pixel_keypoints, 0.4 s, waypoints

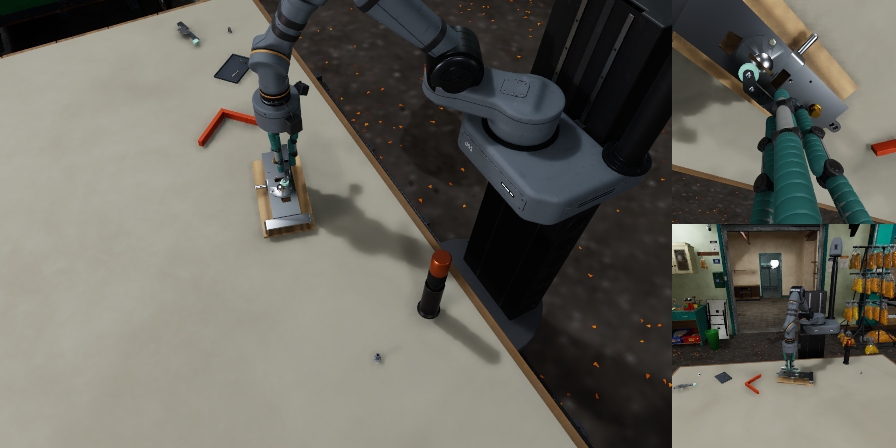R -124 -149 1289, 1 59 80, -99 12 -7, 23. Base. Camera 1025, -2 -59 -81

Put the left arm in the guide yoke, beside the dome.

R443352502455406502441409502 B500500500
